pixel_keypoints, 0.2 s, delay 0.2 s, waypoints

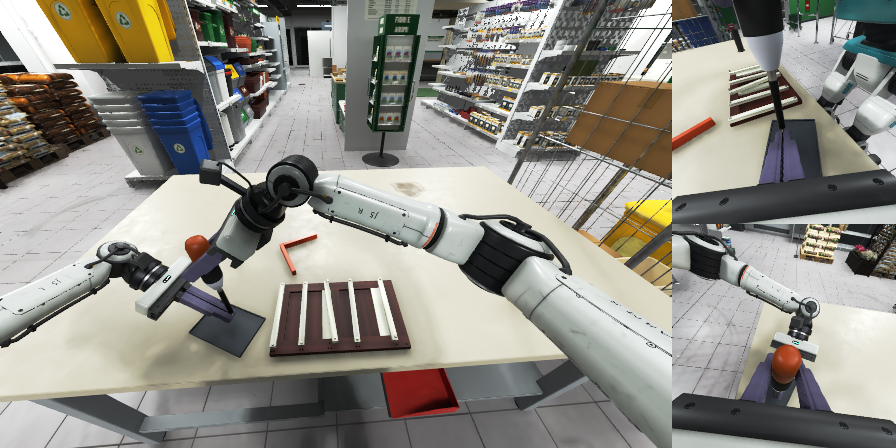R -254 75 413, -76 52 39, -4 -63 78, 35. L -253 215 530, 81 55 22, -20 61 -77, 1. Base. Head -4 38. Camera 531, 0 -79 -62

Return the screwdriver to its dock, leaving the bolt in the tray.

R398501480356560513361548448 L344599500391638506394631496 B500500500 E499500
